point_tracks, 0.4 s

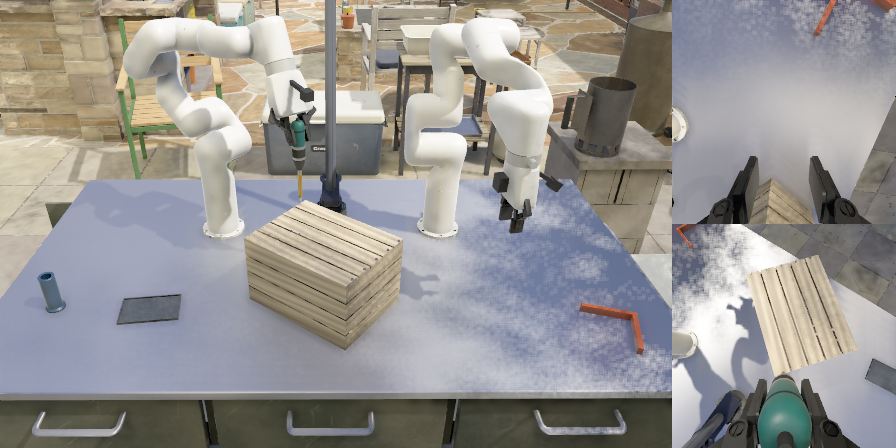R -96 -225 1454, 24 95 18, -82 30 -49, 34. L 417 -14 1389, 0 85 53, 18 52 -83, 50. Camera 976, 0 -85 -53
0: (284.1, 84.7, 1.432)
1: (305.7, 130.3, 1.467)
2: (287.3, 135.1, 1.441)
10: (519.2, 171.8, 1.325)
11: (517.0, 224.7, 1.359)
12: (504.3, 209.4, 1.418)

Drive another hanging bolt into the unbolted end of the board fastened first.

0: (283.6, 86.9, 1.435)
1: (299.5, 133.8, 1.462)
2: (292.7, 135.7, 1.452)
